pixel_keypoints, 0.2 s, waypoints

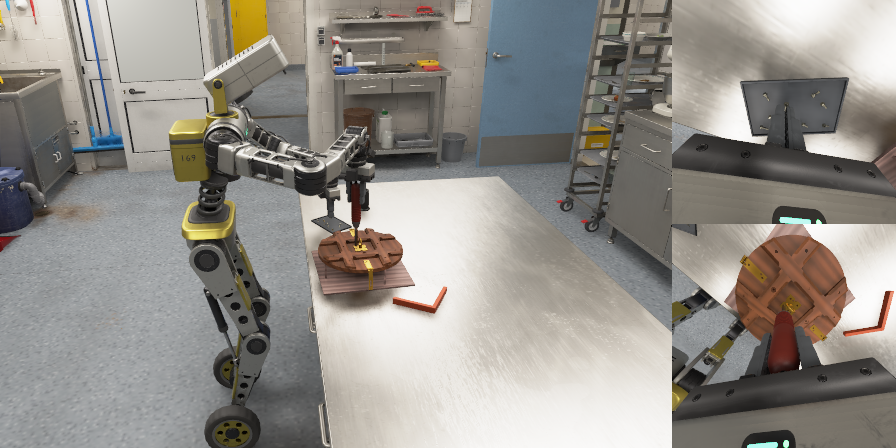R 65 -80 1776, 2 91 42, 92 15 -37, 31. L -21 -40 2198, 3 92 40, 36 36 -86, 2. Base. Camera 926, -1 -91 -42

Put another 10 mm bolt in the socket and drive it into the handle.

R519411501516463498521464504 L495435496497480479497480476
